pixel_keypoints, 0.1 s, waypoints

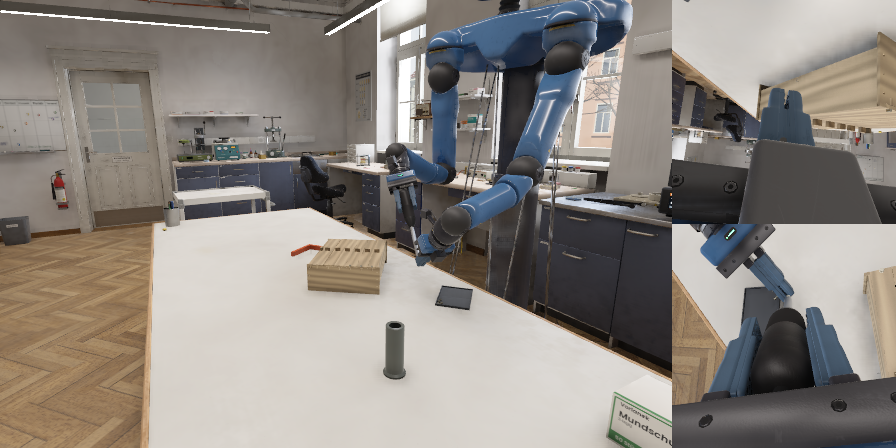R 228 -56 1263, 8 85 -52, -95 22 21, 36. L 256 111 1191, -22 53 82, -96 2 -28, 2. Base. Camera 501, -2 -97 -23

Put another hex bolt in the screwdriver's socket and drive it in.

R563428498577470498563475497 L600524500582553501585553499 B500500500
